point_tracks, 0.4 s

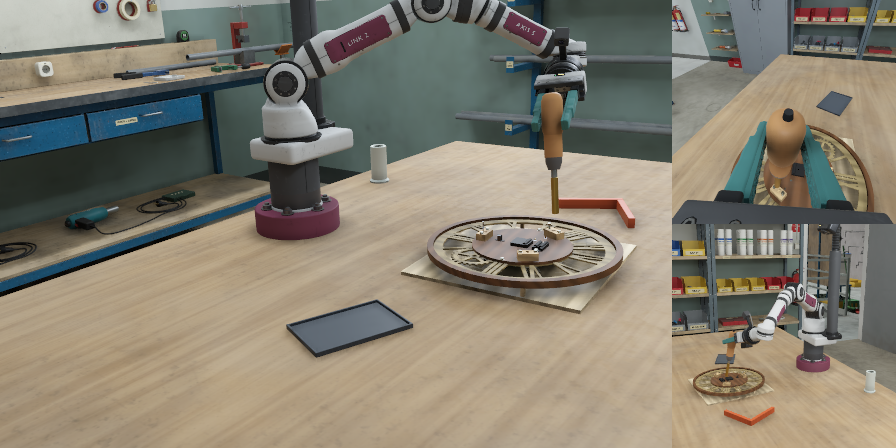R 349 -164 1086, -36 62 -69, -88 1 47, 34. Camera 428, -6 -95 -31
0: (559.5, 86.4, 1.170)
1: (567.3, 120.4, 1.074)
2: (532.6, 123.1, 1.099)

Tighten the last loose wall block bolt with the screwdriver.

0: (564.7, 62.1, 1.130)
1: (559.0, 107.6, 1.057)
2: (545.7, 107.5, 1.066)
